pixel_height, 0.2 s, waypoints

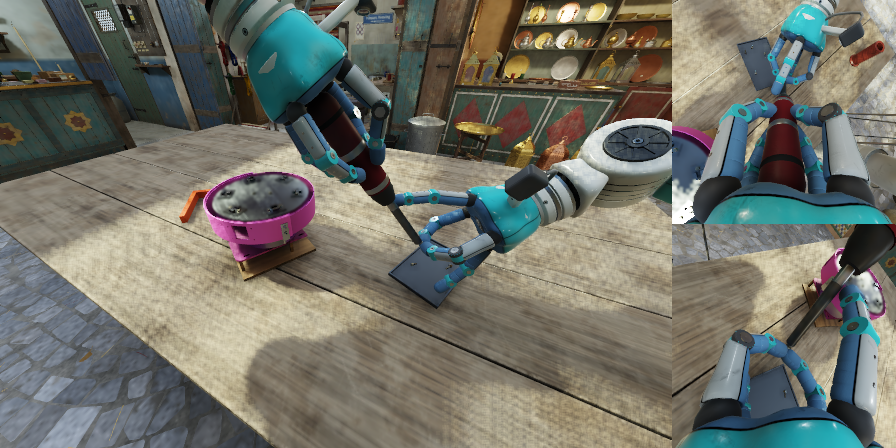R 114 206 223, -84 54 0, 12 18 98, 0, tips 0 -5 110, 76 0 122, 0 6 111, -75 0 122. L 25 88 225, 60 80 -2, 74 -57 -36, 23, tips 0 18 122, 20 0 122, 0 -18 122, -16 0 122. Base. Head 7 37. Camera 324, 0 60 80, 100 0 0

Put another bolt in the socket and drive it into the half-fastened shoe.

R419246119500500500501t500506495i500500500m500489491r500500500 L360160237500500500485t502476485i464498473m508534475r529498480 B500500500 E499500
